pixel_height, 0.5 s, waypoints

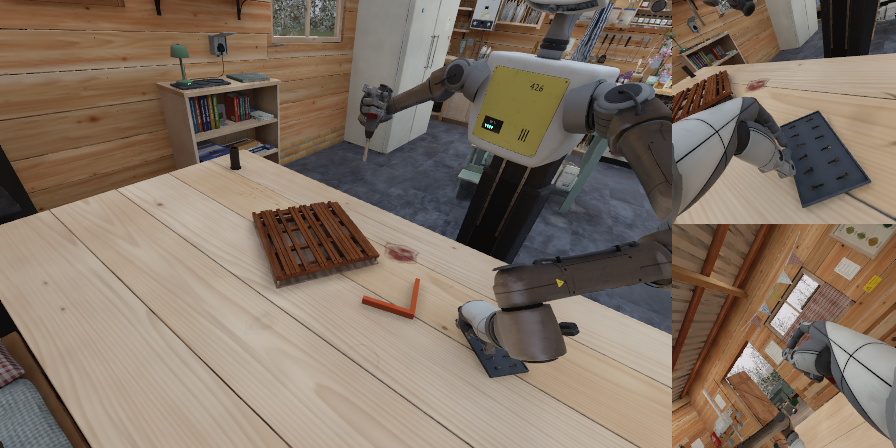R 174 190 857, 55 -19 -82, -81 -38 -45, 0, tips 25 84 119, 25 93 111, 6 53 84, -12 47 80. L 372 568 408, 25 97 7, 24 1 -97, 0, tips 18 -40 122, 19 -61 124, 7 -47 80, -11 -43 72. Base. Camera 605, 5 57 82, 100 -9 0

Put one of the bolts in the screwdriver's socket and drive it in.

R393102416500500500501t503512489i500488496m500500497r500501497 L481348027490503494501t500500500i500500500m500499500r500500500 B500500500
